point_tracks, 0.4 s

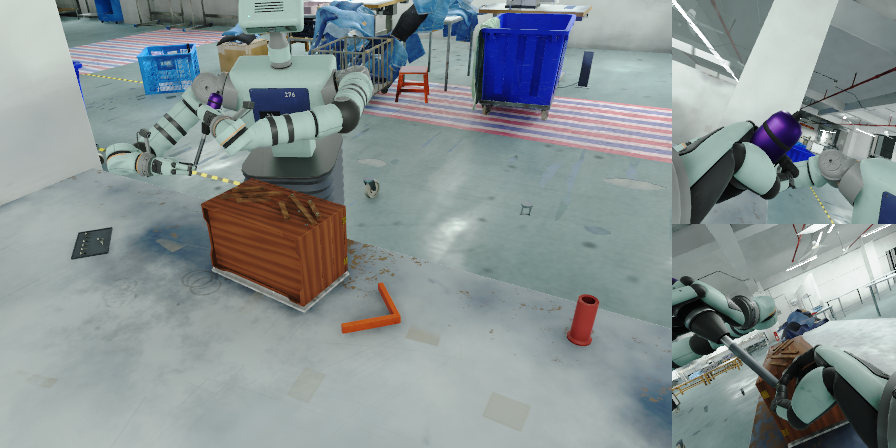R -367 -148 1359, 89 2 46, 43 32 -84, 0, tips 15 34 89, 17 45 91, 6 38 53. L -321 -303 1370, 2 -31 95, 94 34 9, 0, tips 10 -35 97, 17 -28 98, 5 -37 69. Base. Camera 750, -4 -87 -49
0: (148.5, 163.6, 1.303)
1: (195.6, 166.0, 1.367)
2: (197.1, 167.8, 1.351)
3: (0.015, 0.034, 0.089)
4: (0.017, 0.045, 0.091)
5: (0.006, 0.038, 0.053)
10: (202.7, 114.2, 1.256)
11: (218.2, 110.7, 1.371)
12: (211.0, 108.0, 1.369)
13: (0.010, -0.035, 0.097)
14: (0.017, -0.028, 0.098)
15: (0.005, -0.037, 0.069)
base: (0.000, 0.000, 0.000)

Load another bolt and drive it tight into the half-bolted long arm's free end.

0: (148.8, 163.4, 1.303)
1: (195.9, 165.9, 1.367)
2: (197.4, 167.6, 1.350)
3: (0.018, 0.044, 0.084)
4: (0.018, 0.034, 0.084)
10: (206.0, 115.4, 1.256)
11: (215.6, 109.4, 1.369)
12: (208.3, 106.7, 1.365)
13: (0.026, -0.053, 0.089)
14: (0.021, -0.008, 0.083)
15: (0.005, -0.036, 0.062)
